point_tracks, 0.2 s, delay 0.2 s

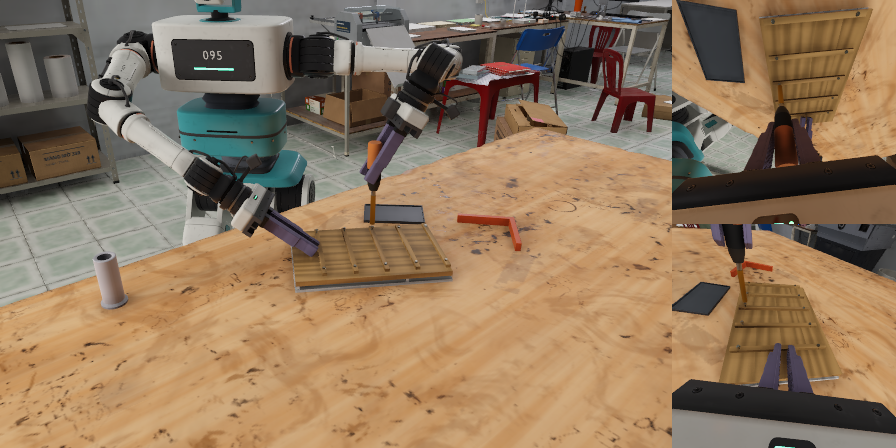R -51 47 1097, 81 55 20, -9 45 -89, 12. L 71 -107 1122, -49 81 31, 19 45 -88, 30. Base. Camera 580, 0 -89 -45
0: (261.6, 213.8, 1.073)
1: (311.3, 241.9, 1.111)
2: (309.3, 249.4, 1.083)
10: (398.0, 123.3, 1.085)
11: (371.1, 177.0, 1.100)
12: (365.4, 168.4, 1.144)
base: (0.000, 0.000, 0.000)

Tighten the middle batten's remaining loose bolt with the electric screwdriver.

0: (262.1, 218.7, 1.080)
1: (310.5, 247.4, 1.120)
2: (308.5, 255.1, 1.091)
10: (398.5, 126.6, 1.087)
11: (369.9, 177.4, 1.116)
12: (367.6, 173.9, 1.134)
